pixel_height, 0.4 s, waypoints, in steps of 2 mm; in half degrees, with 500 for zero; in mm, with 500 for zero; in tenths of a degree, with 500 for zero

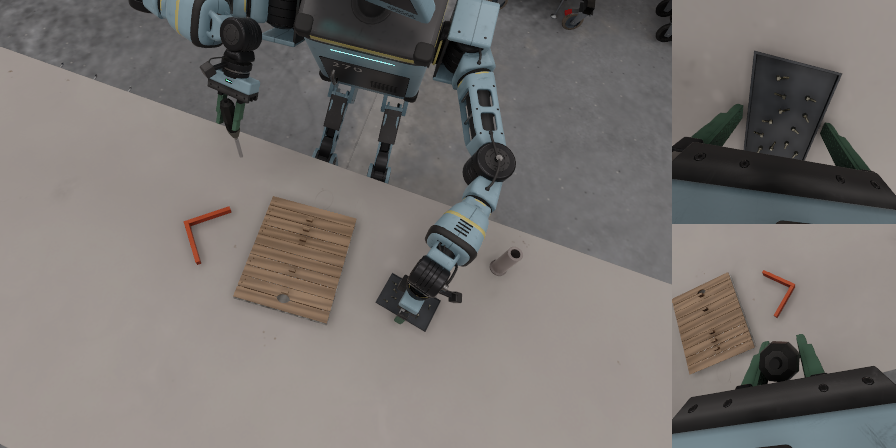R -233 811 664, -24 84 -49, -89 0 45, 35. L 240 1038 275, 0 100 0, -52 0 -86, 109. Base. Camera 1811, 4 90 43, 100 -5 0

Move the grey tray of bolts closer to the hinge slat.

R227121500500500500465 L408300387500500500477 B500500500
